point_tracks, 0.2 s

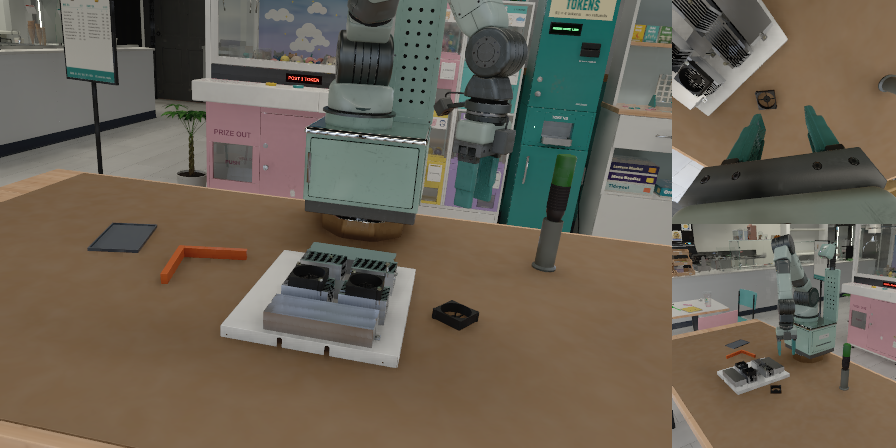R 224 -46 886, -7 94 33, 66 -20 73, 56. Camera 428, 7 -94 -33
0: (484.3, 121.2, 0.847)
1: (461.1, 199.1, 0.859)
2: (483.1, 191.2, 0.914)

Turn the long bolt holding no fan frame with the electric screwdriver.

0: (514.5, 106.7, 0.861)
1: (493.5, 184.0, 0.870)
2: (508.8, 176.3, 0.930)
